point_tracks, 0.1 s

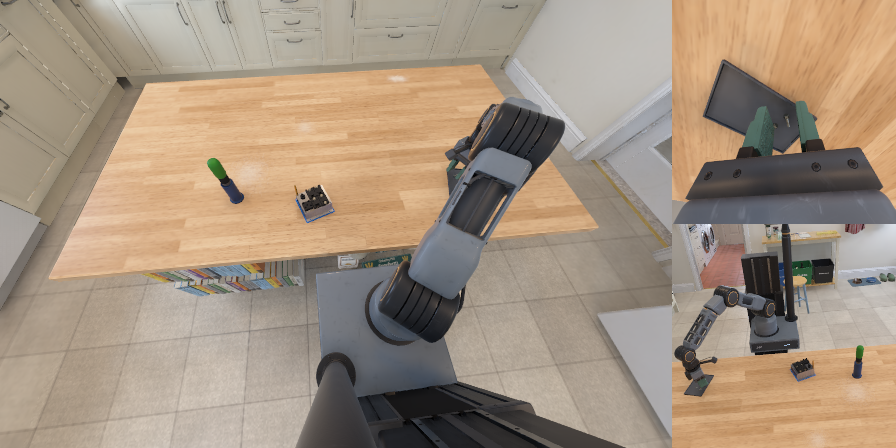R 420 -186 782, -13 54 83, -58 -72 38, 30. Base. Camera 654, 0 -47 -88
0: (478.2, 140.8, 0.683)
1: (461.1, 174.4, 0.773)
2: (449.8, 165.3, 0.792)
base: (0.000, 0.000, 0.000)

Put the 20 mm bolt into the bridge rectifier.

0: (477.0, 142.4, 0.689)
1: (458.1, 174.0, 0.782)
2: (450.9, 168.2, 0.794)
base: (0.000, 0.000, -0.001)
